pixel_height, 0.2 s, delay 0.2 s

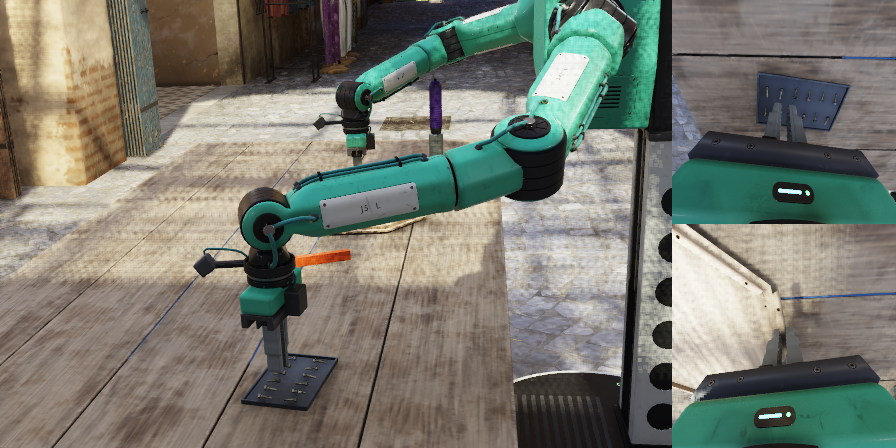R 28 549 2043, 0 100 0, 3 0 100, 8. L -108 541 1064, 0 100 1, 32 -1 95, 9. Base. Camera 589, -2 31 95, 100 5 0

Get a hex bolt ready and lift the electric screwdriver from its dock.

R357178041500500500492 L274368038499496500501 B500500500
